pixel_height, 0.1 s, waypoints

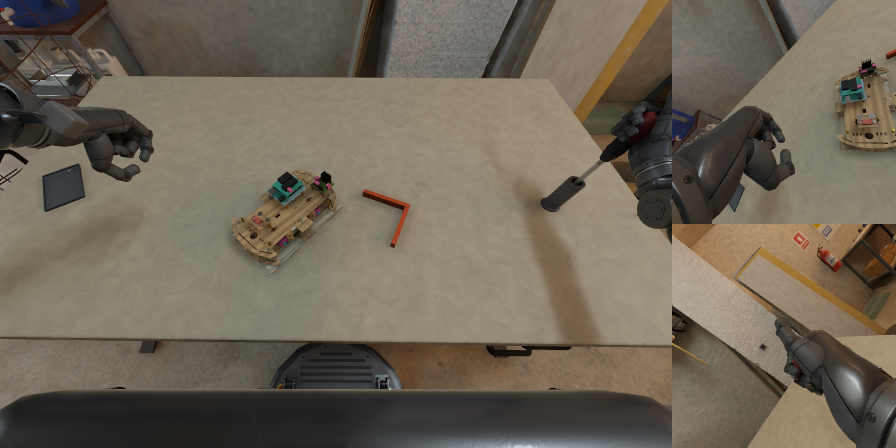R 551 318 472, -57 -10 82, 82 -11 56, 0, tips 66 95 79, 21 33 71, 5 28 62, -11 27 62, -30 56 80. L -331 331 319, 0 100 0, -18 0 -98, 4, tips 18 -33 107, 18 -61 108, 6 -44 74, -10 -40 66, -21 -39 59. Base. Head 0 55. Camera 588, 0 85 53, 100 0 0

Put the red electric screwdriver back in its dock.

R611109261501498500500t499501500i500500498m500502499r499503498l500501501 L141167257500500500499t500500500i501500500m500500500r500500500l500500500 B500499500 E497500
